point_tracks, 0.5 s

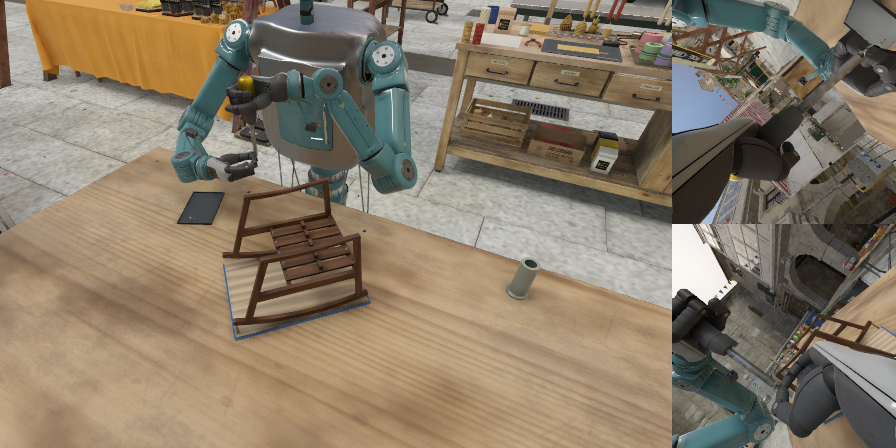R -189 -161 924, 95 -31 7, 25 60 -76, 0, tips 18 40 106, 19 53 108, 7 44 65. L -230 -251 783, -67 49 -56, 74 46 -49, 0, tips 35 -63 103, 20 -36 69, 6 -36 68. Base. Camera 678, 1 -76 -65
0: (211.2, 172.2, 0.915)
1: (258.1, 155.8, 0.931)
2: (258.9, 159.6, 0.916)
3: (0.018, 0.040, 0.106)
4: (0.019, 0.053, 0.108)
5: (0.007, 0.044, 0.065)
10: (269.2, 86.3, 0.849)
11: (227.7, 104.1, 0.778)
12: (222.0, 101.2, 0.787)
13: (0.035, -0.063, 0.103)
14: (0.020, -0.036, 0.069)
15: (0.006, -0.036, 0.068)
base: (0.000, 0.000, 0.000)

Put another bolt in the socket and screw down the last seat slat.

0: (210.3, 169.7, 0.915)
1: (257.7, 154.6, 0.929)
2: (258.2, 158.4, 0.914)
3: (0.018, 0.043, 0.105)
4: (0.020, 0.050, 0.107)
10: (269.2, 86.0, 0.849)
11: (227.8, 104.0, 0.777)
12: (222.0, 101.0, 0.787)
13: (0.034, -0.065, 0.102)
14: (0.021, -0.046, 0.055)
15: (0.005, -0.047, 0.058)
